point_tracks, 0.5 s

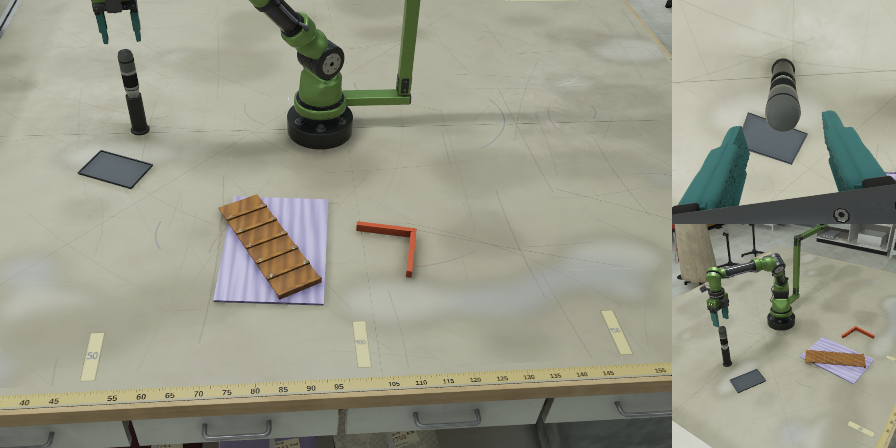R -499 -438 1638, -2 73 68, 98 -12 16, 62. Camera 1079, 2 -73 -68
0: (110.6, -14.9, 1.556)
1: (102.4, 36.2, 1.631)
2: (138.8, 33.3, 1.644)

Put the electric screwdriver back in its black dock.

0: (108.2, -23.0, 1.543)
1: (100.2, 28.9, 1.618)
2: (137.0, 25.9, 1.631)
